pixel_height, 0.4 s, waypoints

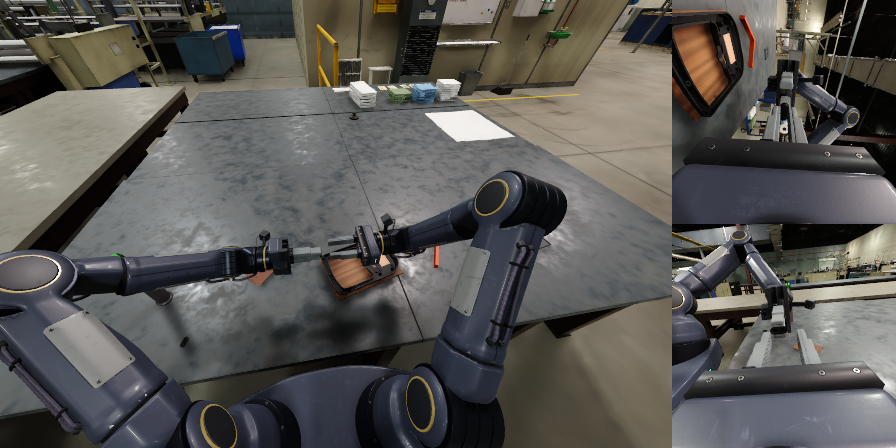R -7 500 384, -99 0 -15, -15 0 99, 37. L -53 499 367, 99 5 16, 5 -100 -2, 10. Base. Head -9 46. Camera 685, 0 72 69, 100 0 0

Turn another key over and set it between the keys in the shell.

R332248185500500500500 L319249192498500494498
